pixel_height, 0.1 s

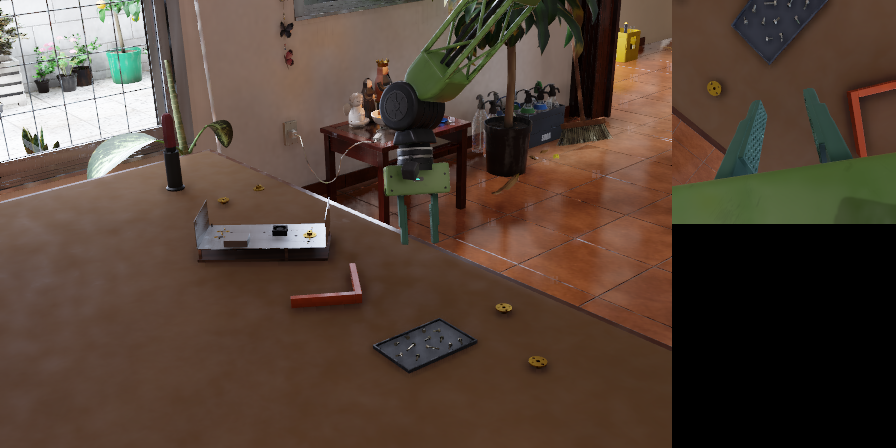R 124 600 1309, 2 93 -37, -100 0 -5, 42. Base. Camera 725, -2 39 92, 100 4 0

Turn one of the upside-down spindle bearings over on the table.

R438249115481498498500 B500500500
